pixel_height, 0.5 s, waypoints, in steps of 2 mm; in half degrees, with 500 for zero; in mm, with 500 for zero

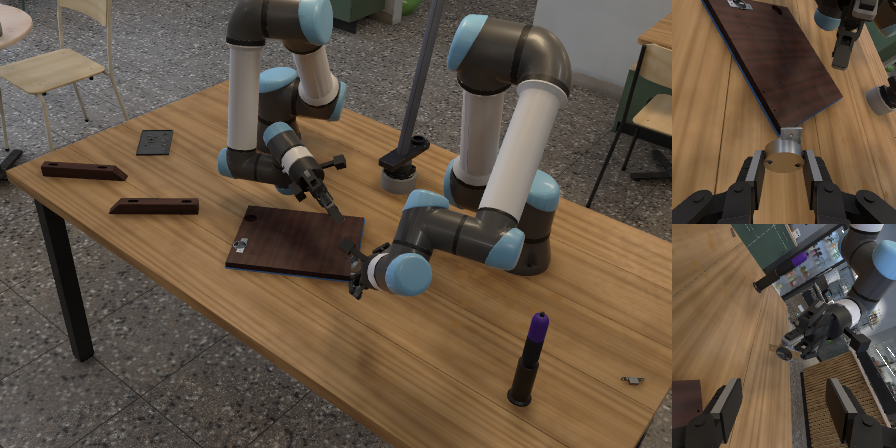R 28 940 1357, 50 20 -84, -34 -84 -41, 67. L 94 974 1185, -24 59 77, 58 -54 61, 32. Camera 1866, 2 59 81, 100 -4 0

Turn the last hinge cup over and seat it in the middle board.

R332209463498499499502 L353241454541507536490
